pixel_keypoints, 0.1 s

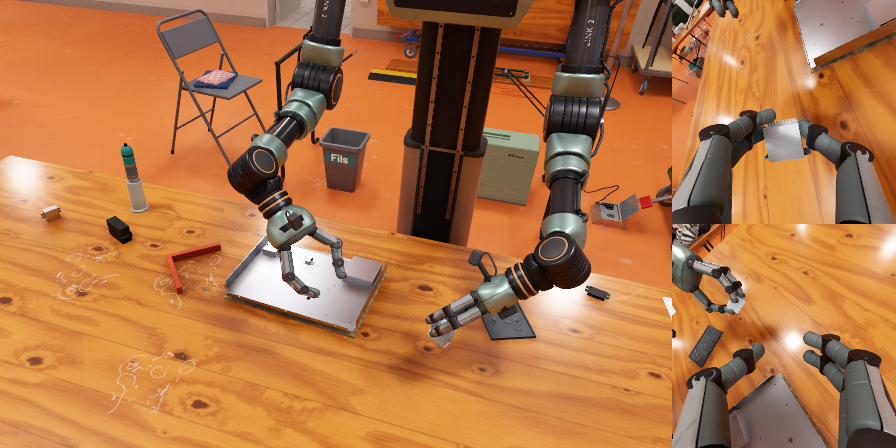R -19 101 964, 55 84 1, -80 53 -29, 42, tips 0 -30 146, 12 29 146, -12 29 147. L 184 176 963, -78 50 38, 44 0 90, 26, tips 0 22 145, 12 -17 145, -12 -24 147. Base. Camera 827, 2 -82 -57

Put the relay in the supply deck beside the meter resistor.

R456517495512578481482614498t500500500i500500500m500500500 L639606490580646480576650493t500493498i500499500m500512497
